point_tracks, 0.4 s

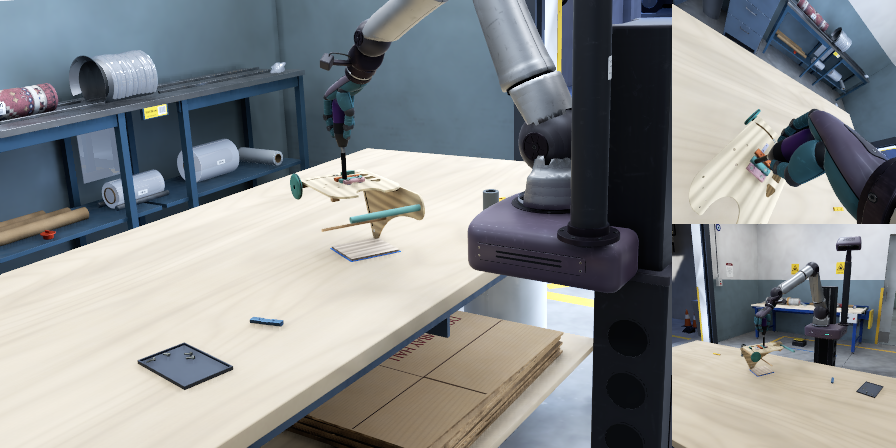R 11 -203 1882, 7 95 30, -59 -20 78, 26, tips 17 25 124, 21 66 125, 4 65 125, -12 61 122, -28 62 109. Base. Camera 622, -6 -96 -28
0: (336.5, 76.3, 1.847)
1: (346.3, 132.1, 1.865)
2: (334.1, 129.7, 1.900)
3: (0.017, 0.025, 0.124)
4: (0.021, 0.066, 0.125)
5: (0.004, 0.065, 0.125)
6: (-0.012, 0.061, 0.122)
7: (-0.028, 0.062, 0.109)
base: (0.000, 0.000, 0.000)

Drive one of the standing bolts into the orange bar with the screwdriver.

0: (337.3, 74.9, 1.846)
1: (345.1, 130.3, 1.870)
2: (336.2, 128.7, 1.893)
3: (0.019, 0.060, 0.111)
4: (0.020, 0.046, 0.117)
5: (0.005, 0.056, 0.121)
7: (-0.027, 0.062, 0.109)
